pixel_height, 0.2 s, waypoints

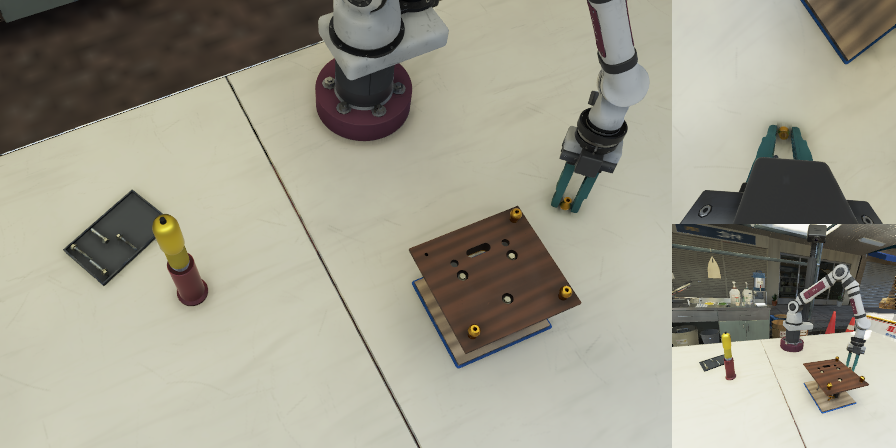R 376 990 602, -7 98 -19, -94 0 33, 21. Camera 1005, 0 87 49, 100 0 0

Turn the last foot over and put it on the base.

R566201014500500500493
